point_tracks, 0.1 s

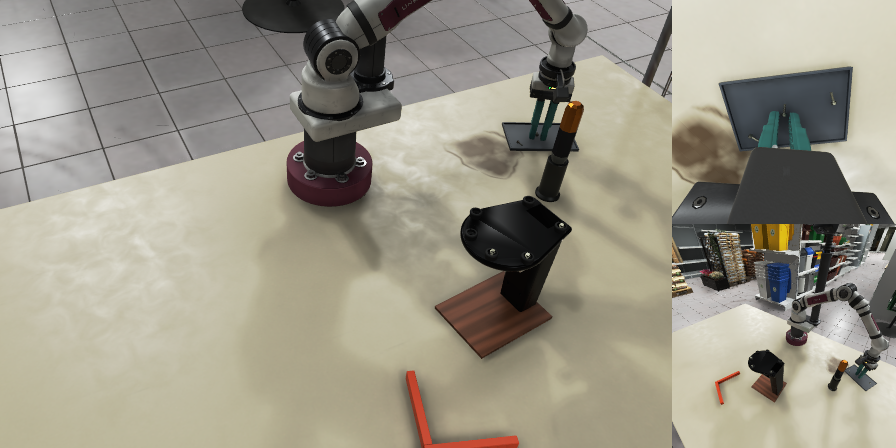R 440 -196 1453, -2 72 69, 98 15 -13, 12. Camera 871, 2 -72 -69
0: (551.0, 85.0, 1.370)
1: (529.9, 131.6, 1.455)
2: (544.9, 133.7, 1.451)

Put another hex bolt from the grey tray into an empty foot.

0: (550.7, 85.2, 1.371)
1: (531.0, 132.0, 1.456)
2: (543.3, 133.6, 1.452)
